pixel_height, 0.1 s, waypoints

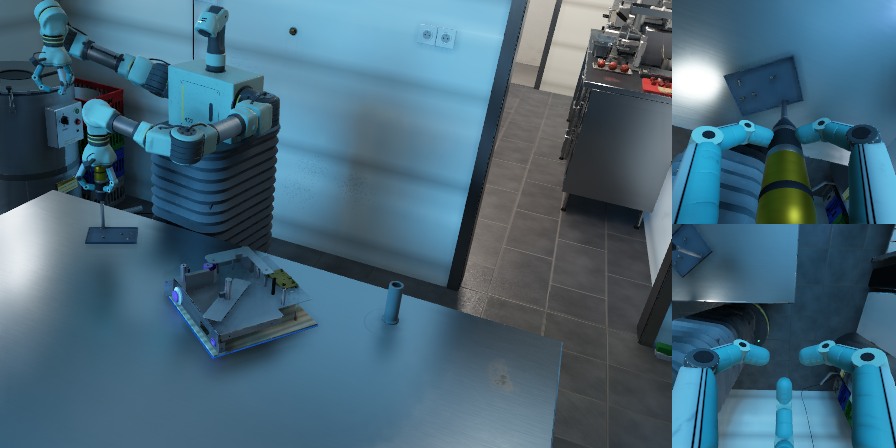R -820 677 2048, 1 100 0, -65 0 76, 36, tips 0 -26 133, 23 13 133, -22 13 133. L -613 882 1794, -1 100 1, -89 0 -45, 28, tips 0 22 132, 16 -12 132, -22 -9 132. Base. Camera 1025, 5 46 89, 99 -11 0

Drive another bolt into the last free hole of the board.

R057091347501500500501t500499500i501500500m501499499 L094188143500500501485t500485490i479512482m522512483 B500501500
